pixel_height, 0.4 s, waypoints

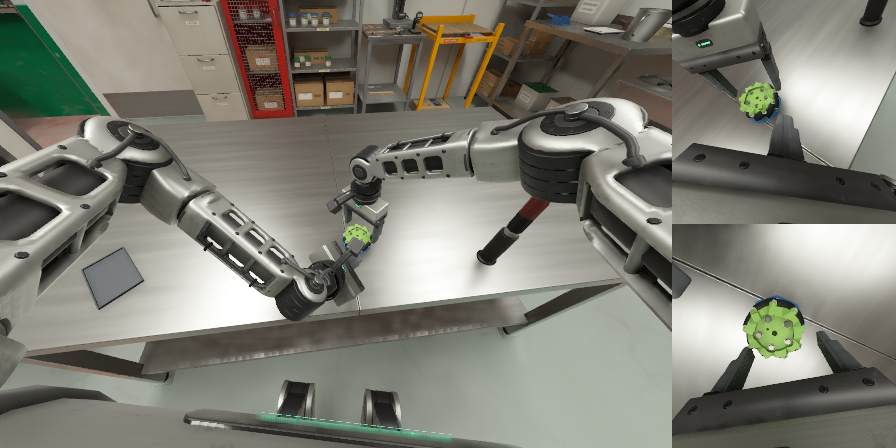R 69 480 387, 1 100 1, -70 0 72, 87. L 46 452 269, 47 60 64, 52 40 -75, 0. Base. Head 5 50. Camera 516, 0 77 64, 100 0 0

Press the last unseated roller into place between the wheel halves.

R360230032499501501499 L355259064499499500500 B500500500
